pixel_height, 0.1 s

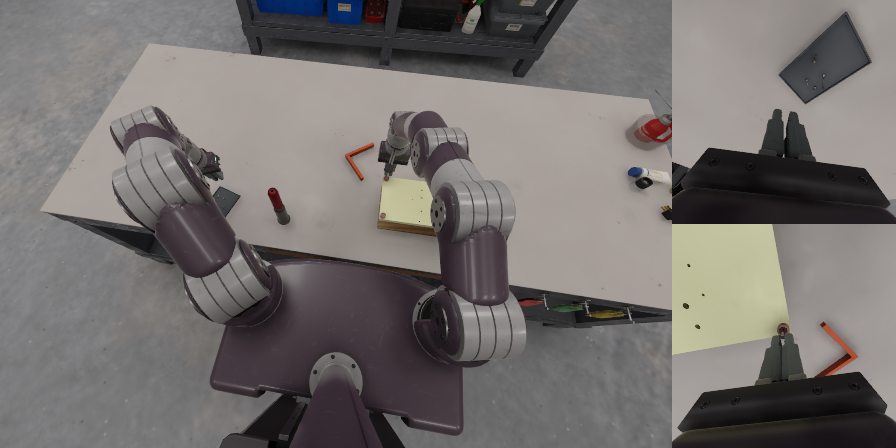R 185 807 550, 0 100 -1, -99 0 16, 5. L -404 799 525, 7 97 23, -98 11 -17, 9. Base. Camera 938, 0 92 40, 100 0 0

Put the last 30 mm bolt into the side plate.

R388170132500500500495 L213181087504510510501 B500500500
